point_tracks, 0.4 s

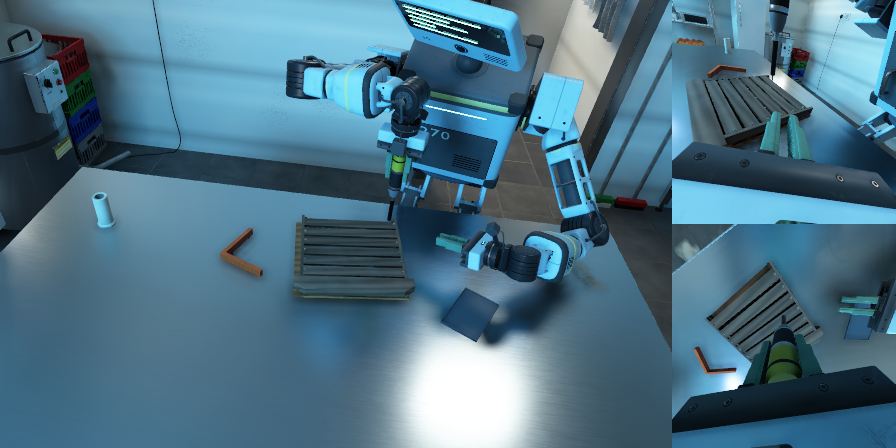R 151 -123 1231, -7 78 63, 93 28 -24, 32. L 277 41 1287, -81 -25 53, 59 -42 69, 11. Base. Camera 937, 7 -78 -63
0: (403.5, 130.1, 1.156)
1: (386.0, 170.8, 1.237)
2: (406.1, 176.1, 1.225)
10: (486.6, 251.9, 1.223)
11: (444.3, 236.2, 1.298)
12: (439.0, 241.5, 1.277)
base: (0.000, 0.000, 0.000)

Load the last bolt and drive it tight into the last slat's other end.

0: (361.6, 125.2, 1.187)
1: (350.2, 165.9, 1.267)
2: (363.0, 169.4, 1.258)
10: (502.3, 244.3, 1.143)
11: (464.1, 238.0, 1.247)
12: (456.1, 238.5, 1.227)
